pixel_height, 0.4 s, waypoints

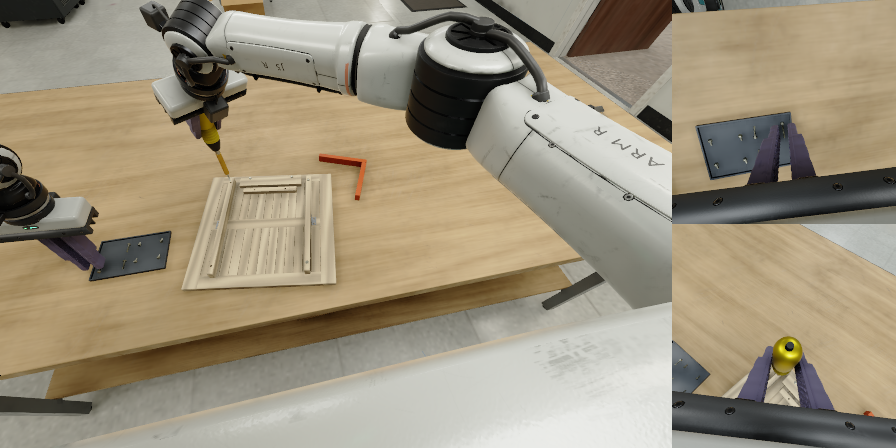R -264 347 485, -40 80 45, 74 0 67, 32. L -493 501 258, -13 99 -3, -97 -14 -22, 13. Base. Head -12 55. Camera 537, 0 82 57, 100 0 0

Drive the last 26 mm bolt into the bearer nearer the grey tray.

R204126189500500500468 L095265021
